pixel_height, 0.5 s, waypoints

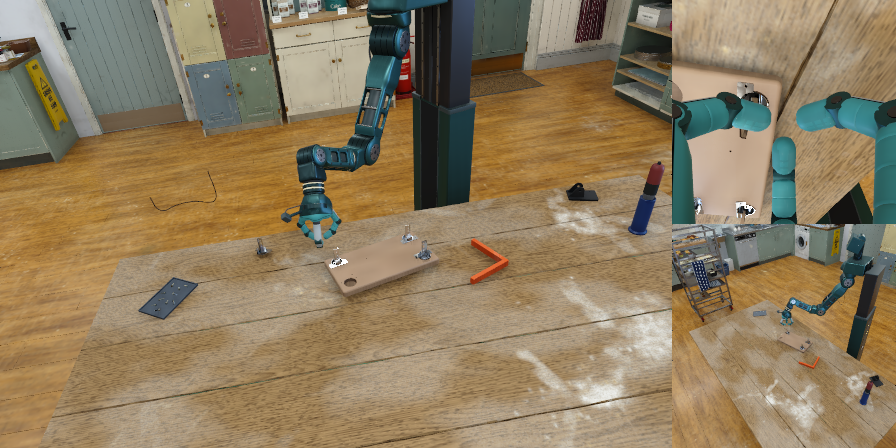R -130 778 1057, -1 100 -1, -1 1 100, 22, tips 0 -20 136, 17 10 136, -17 10 136. Base. Camera 870, -6 56 82, 99 11 0

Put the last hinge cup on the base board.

R260232087500482499501t500500500i500500500m500500500 B500500500
